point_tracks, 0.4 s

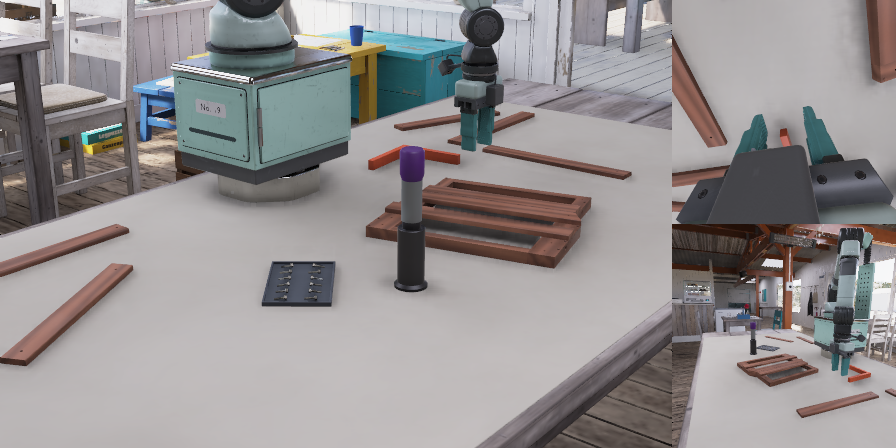R 271 -160 1951, 1 94 34, -64 27 -72, 46. Camera 583, -1 -94 -34
0: (478.3, 78.6, 1.909)
1: (485.0, 136.6, 1.974)
2: (466.5, 143.8, 1.927)

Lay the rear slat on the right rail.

0: (479.2, 83.1, 1.932)
1: (485.9, 140.3, 1.997)
2: (467.4, 147.5, 1.950)
